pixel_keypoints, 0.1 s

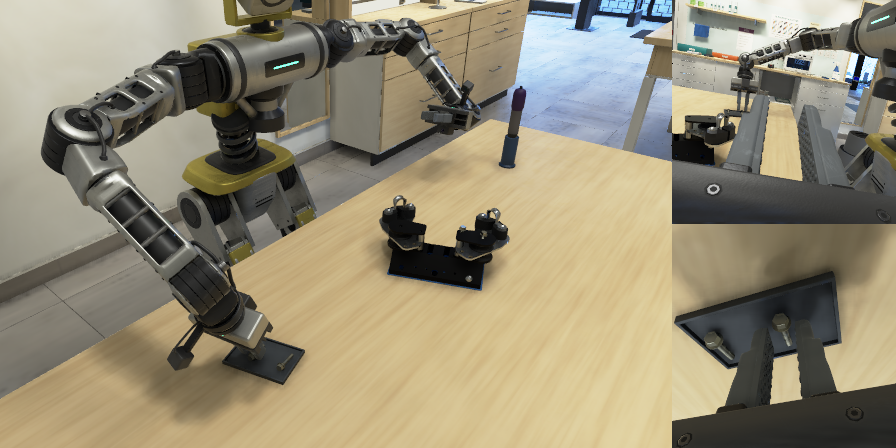R -138 203 851, 20 58 79, -89 -24 40, 18. L 237 -267 1293, -62 15 -77, -77 -29 56, 24. Base. Camera 638, 0 -86 -51

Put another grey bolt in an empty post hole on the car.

R390640504426693504407682504 L615339500586337500601341500
